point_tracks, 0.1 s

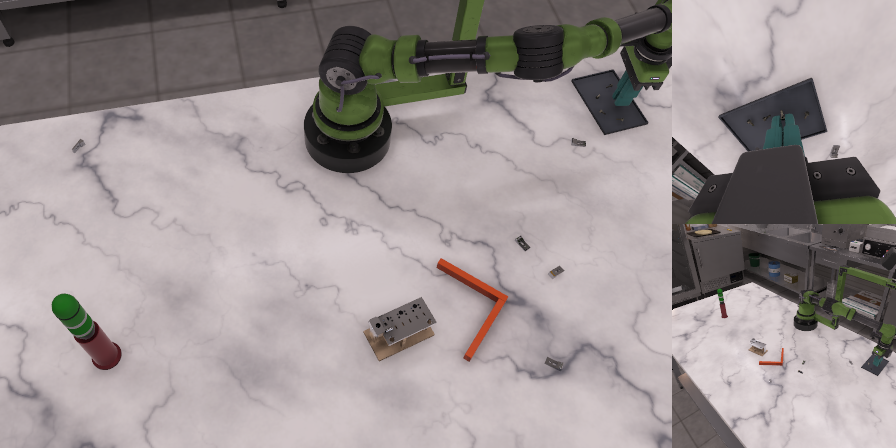R 571 -253 1377, -6 50 86, 8 86 -50, 6. Camera 1096, 0 -50 -86
0: (648.9, 52.9, 1.273)
1: (619.9, 91.0, 1.383)
2: (623.6, 101.1, 1.370)

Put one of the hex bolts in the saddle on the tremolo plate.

0: (646.7, 52.7, 1.250)
1: (615.1, 92.7, 1.358)
2: (618.1, 100.6, 1.348)
